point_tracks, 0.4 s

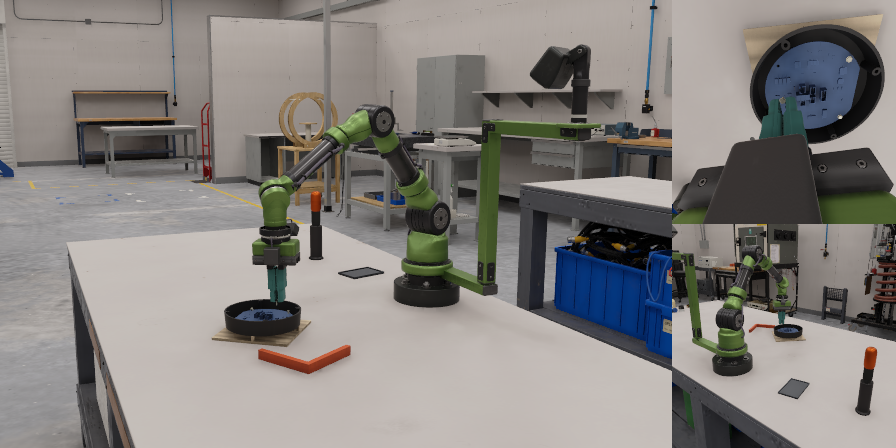R -127 156 1567, 2 98 18, -98 -1 17, 6. Camera 513, 0 -98 -17
0: (274.9, 240.6, 1.545)
1: (282.7, 294.5, 1.565)
2: (271.1, 294.2, 1.569)

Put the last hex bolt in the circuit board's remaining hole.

0: (274.6, 251.7, 1.532)
1: (279.5, 306.8, 1.545)
2: (270.4, 306.4, 1.548)
